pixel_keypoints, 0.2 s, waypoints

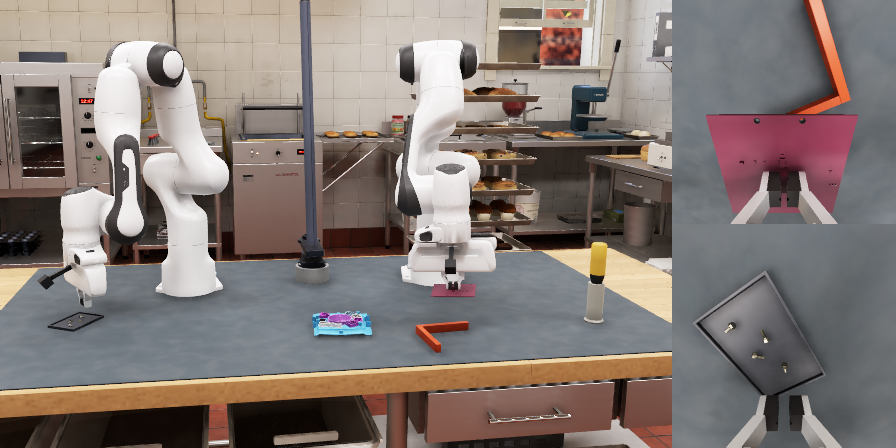R -629 193 1852, -1 98 20, -62 -16 77, 9. L 281 145 1771, 5 98 17, -98 1 21, 4. Camera 612, 0 -98 -20

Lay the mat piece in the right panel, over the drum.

R247544500253616498247610501 L602516496600589496606590496
